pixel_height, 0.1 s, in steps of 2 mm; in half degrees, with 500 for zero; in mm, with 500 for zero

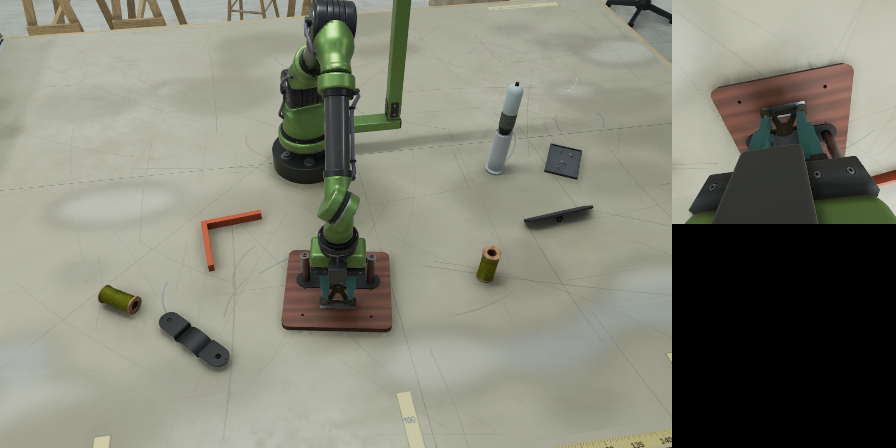R 2 840 642, 0 100 1, -100 0 3, 35. Camera 1652, 0 72 70, 100 0 0

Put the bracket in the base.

R337290404500500500490
